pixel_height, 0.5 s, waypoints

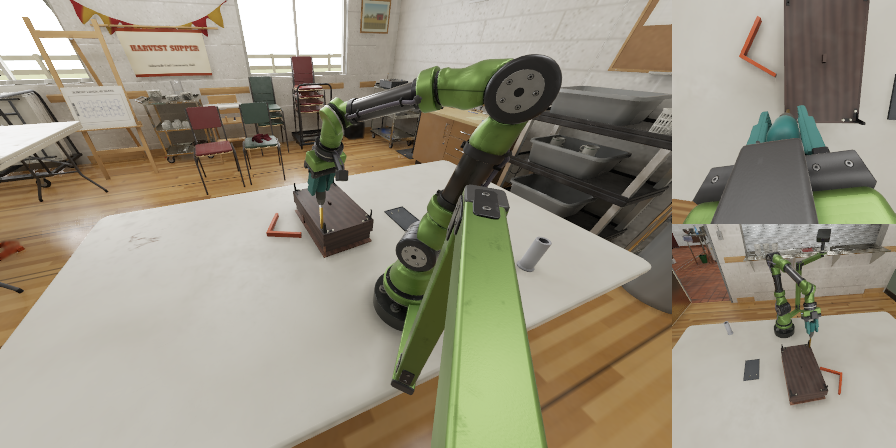R -49 314 592, -22 93 31, 81 0 58, 39. Camera 561, 0 60 80, 100 0 0

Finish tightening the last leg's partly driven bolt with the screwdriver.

R318187244500500500490
